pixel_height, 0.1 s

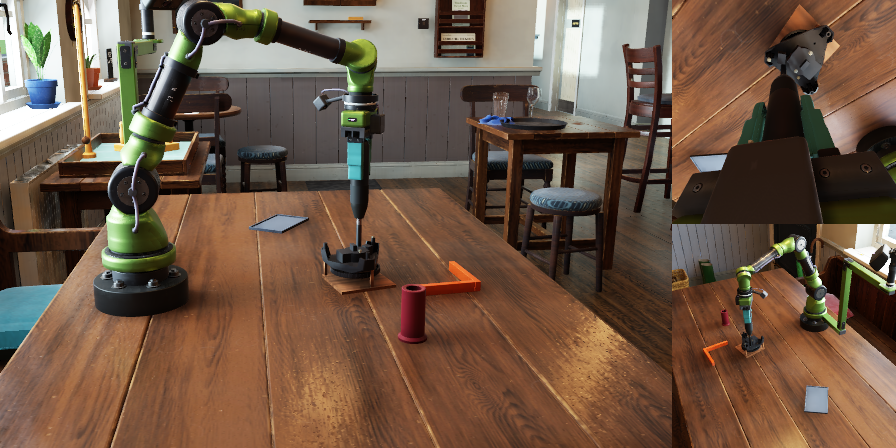R 47 273 1424, 0 100 0, -33 0 -94, 36. Camera 489, 0 26 97, 100 0 0

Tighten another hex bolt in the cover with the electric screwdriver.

R359171215500500500464
